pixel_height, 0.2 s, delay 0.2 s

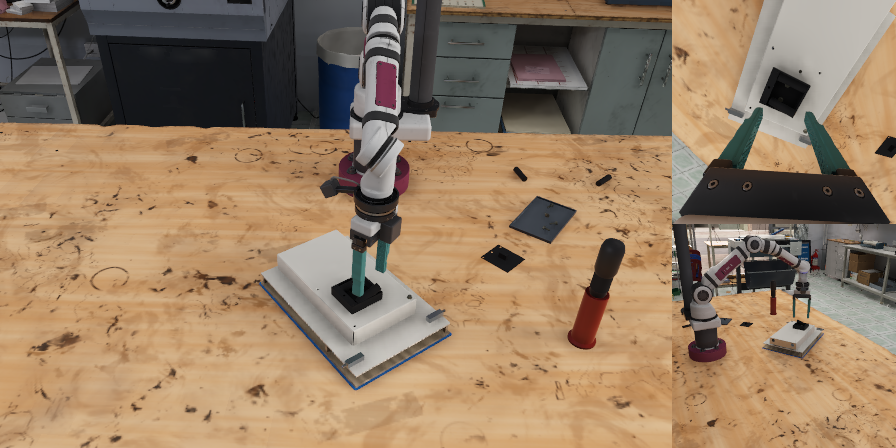R 59 694 788, -2 100 1, 57 0 82, 62. Camera 815, 0 60 80, 100 0 0

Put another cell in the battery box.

R371275121500467499500
